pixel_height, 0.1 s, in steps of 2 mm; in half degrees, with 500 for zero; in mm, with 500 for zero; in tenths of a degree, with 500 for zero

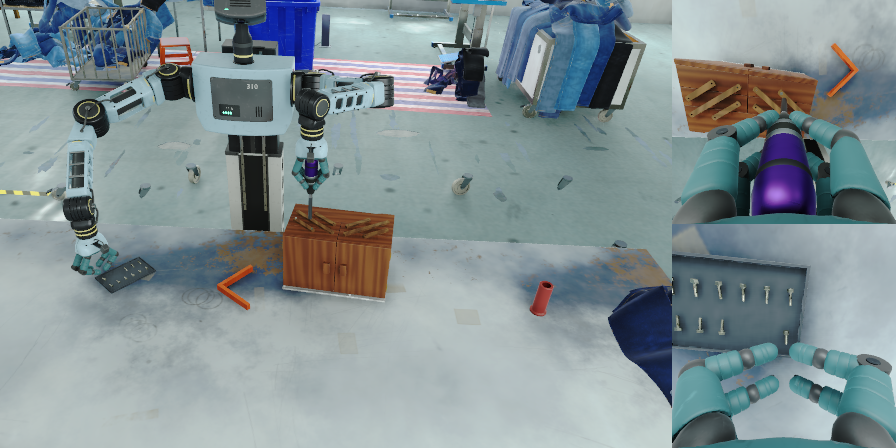R -663 1054 1258, 9 99 -6, -59 0 -81, 9, tips 19 -13 109, 19 13 109, -19 13 109, -19 -13 109. L -35 720 1271, 0 100 0, -100 0 1, 9, tips 18 13 130, 19 -13 130, -19 -7 129, -19 6 130. Base. Camera 1832, 3 56 83, 100 -5 0

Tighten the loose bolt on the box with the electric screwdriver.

R099271389500500500499i500500500m500500500r500500500 L300171562500500500491t498474484i506541464m508525483r508473481 B500500500
